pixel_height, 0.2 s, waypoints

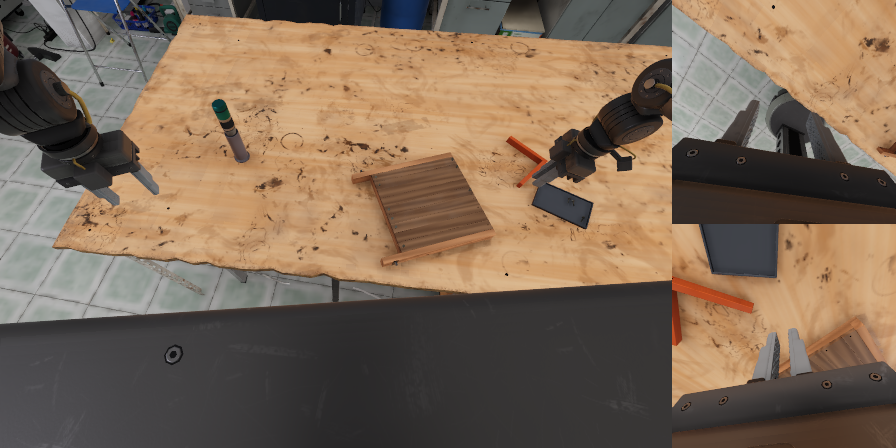R 518 612 426, -19 98 2, -25 -3 -97, 13. L -373 452 284, 0 100 0, 95 0 33, 60. Base. Camera 720, 0 90 44, 100 0 0

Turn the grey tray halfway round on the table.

R564175126498514491521 L132191269 B500500500
